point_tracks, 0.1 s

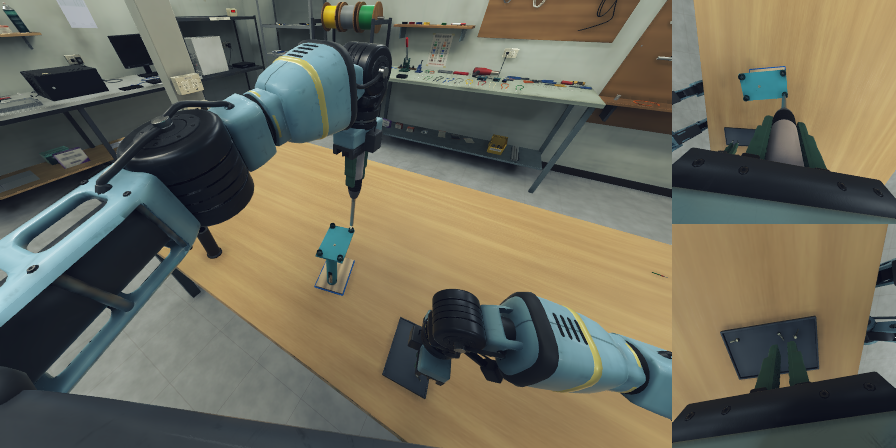R 187 298 489, 0 72 69, -40 63 -66, 12. L 45 -108 517, 0 72 69, 59 -56 58, 32. Base. Camera 600, 0 -72 -69
0: (437.7, 339.4, 0.406)
1: (421.5, 352.2, 0.500)
2: (419.3, 367.2, 0.479)
10: (358.4, 122.6, 0.434)
11: (360.3, 171.5, 0.532)
12: (348.1, 181.3, 0.502)
base: (0.000, 0.000, 0.000)

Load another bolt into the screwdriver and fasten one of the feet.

0: (437.8, 339.5, 0.406)
1: (421.5, 352.2, 0.500)
2: (419.3, 367.3, 0.479)
10: (358.1, 124.8, 0.438)
11: (359.0, 173.8, 0.533)
12: (349.2, 181.8, 0.508)
